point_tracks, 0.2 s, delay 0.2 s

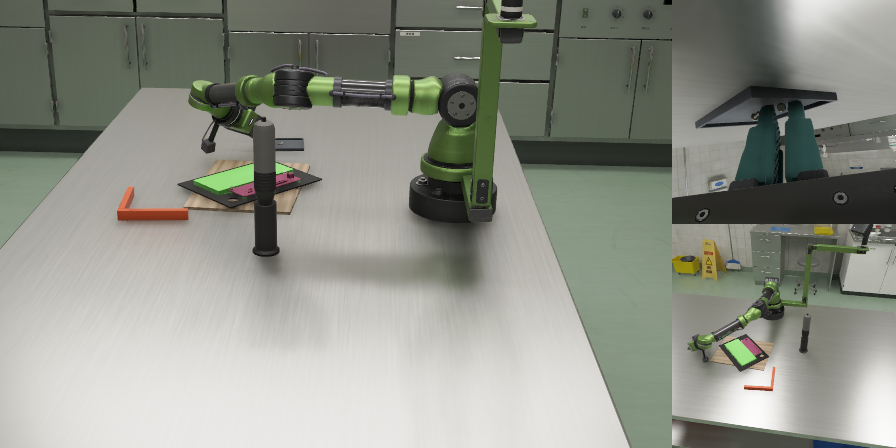R -165 -199 2291, 53 34 78, -74 -26 62, 10. Camera 712, 1 -92 -38
0: (231.5, 114.2, 2.198)
1: (267.9, 137.7, 2.282)
2: (258.9, 135.0, 2.301)

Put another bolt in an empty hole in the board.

0: (231.7, 114.2, 2.198)
1: (267.6, 137.6, 2.283)
2: (259.3, 135.1, 2.300)
